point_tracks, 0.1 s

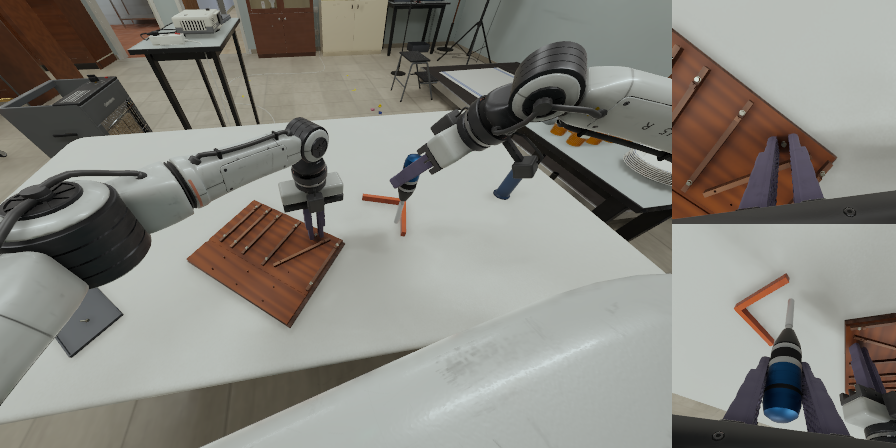R 148 -102 489, -34 21 91, -78 48 -40, 37. L -53 23 583, -1 65 76, 95 -22 20, 14. Base. Head -20 50. Camera 495, 0 -64 -77
0: (446.8, 147.4, 0.379)
1: (411.2, 171.0, 0.501)
2: (394.1, 181.5, 0.477)
10: (311.3, 198.0, 0.492)
11: (321.0, 230.1, 0.587)
12: (308.3, 233.2, 0.580)
base: (0.000, 0.000, 0.000)
head: (-0.348, 0.874)

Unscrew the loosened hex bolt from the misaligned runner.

0: (447.2, 146.6, 0.378)
1: (410.0, 171.2, 0.497)
2: (395.8, 180.0, 0.478)
10: (311.4, 197.8, 0.491)
11: (321.2, 232.2, 0.581)
12: (308.4, 230.6, 0.584)
